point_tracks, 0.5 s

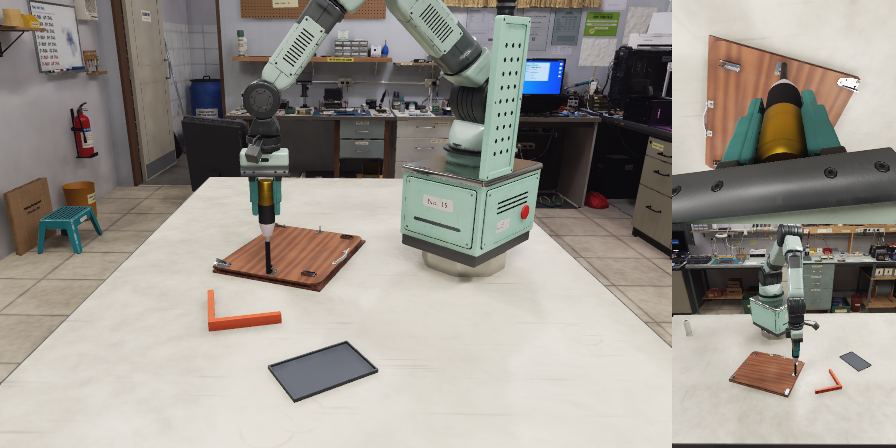R -145 -33 1067, -1 94 33, -100 2 -8, 34. Camera 487, 1 -94 -33
0: (263.5, 150.2, 1.027)
1: (278.5, 207.0, 1.069)
2: (252.3, 207.3, 1.065)

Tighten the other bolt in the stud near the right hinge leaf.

0: (263.2, 146.2, 1.025)
1: (270.3, 203.4, 1.065)
2: (260.4, 203.6, 1.064)
